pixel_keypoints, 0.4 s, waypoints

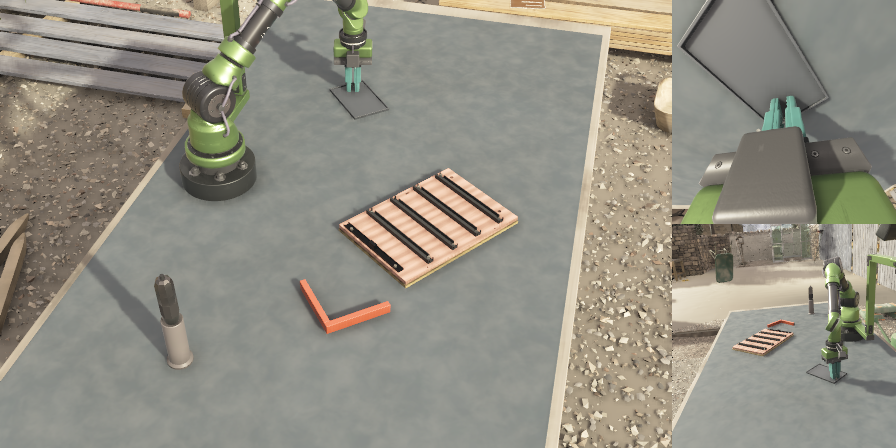R 44 -356 2198, 1 75 66, -100 -1 3, 10. Camera 1203, -2 -75 -66

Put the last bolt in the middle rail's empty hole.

R516230500520292500512292500
